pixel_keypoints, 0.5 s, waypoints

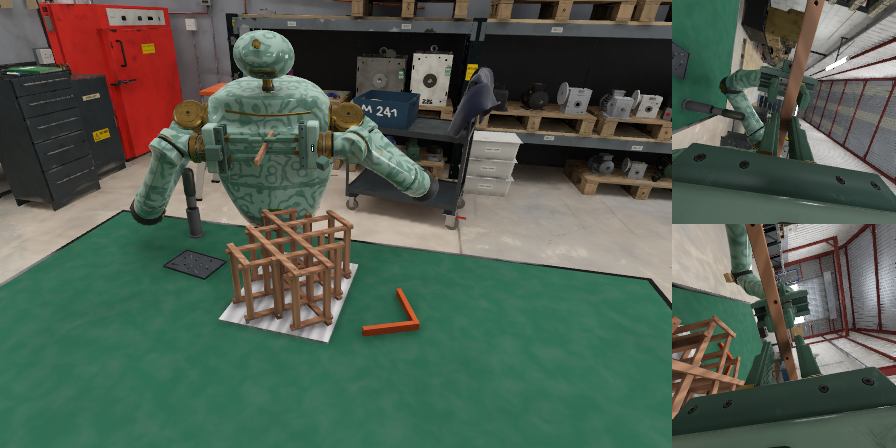R -188 -180 927, 100 1 1, 1 -88 -47, 30. L -163 -195 954, -100 0 -1, 1 -88 -47, 13. Base. Camera 628, 2 -88 -47

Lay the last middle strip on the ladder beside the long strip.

R319367479364416506371389510 L495362465450393497455403493
